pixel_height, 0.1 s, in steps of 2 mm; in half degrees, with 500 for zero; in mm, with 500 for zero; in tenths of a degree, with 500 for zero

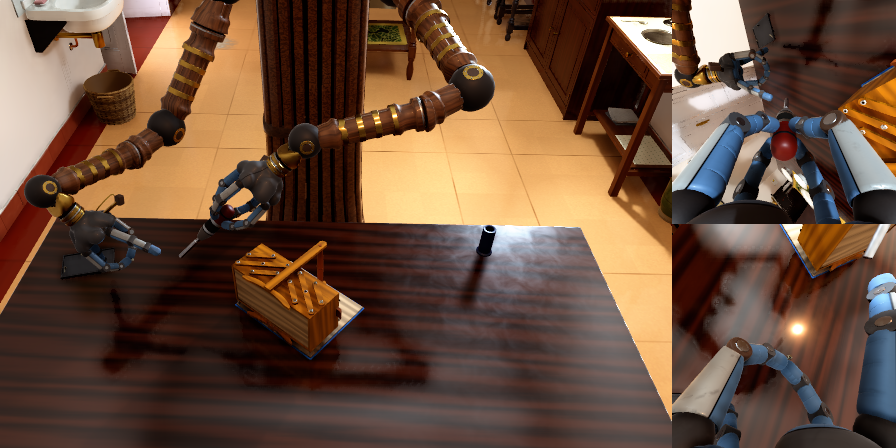R -535 1095 1082, 59 80 -4, -32 19 -93, 0, tips 0 -7 162, 137 0 165, 0 7 162, -136 0 166. L -264 915 1066, -73 65 -20, 42 66 62, 28, tips 0 23 177, 22 0 177, 1 -24 178, -24 -1 178. Base. Camera 1982, 1 66 75, 100 -2 0

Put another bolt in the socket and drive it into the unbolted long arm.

R140261450484482486500t500503497i501500499m500495496r495500496 L221214533500500501485t502471480i463501474m499543469r537498475 B500500500
